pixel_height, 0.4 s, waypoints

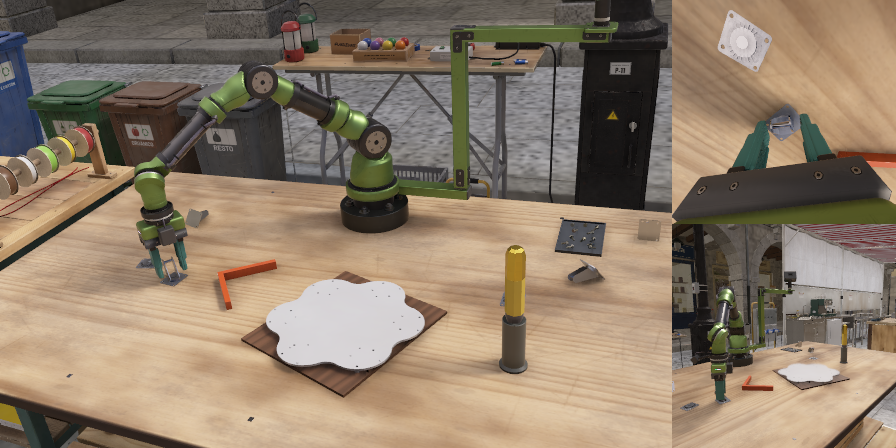R -449 754 1339, 0 100 0, 86 0 51, 44. Camera 783, -5 45 89, 100 10 0

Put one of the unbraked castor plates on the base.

R170267026500500500466
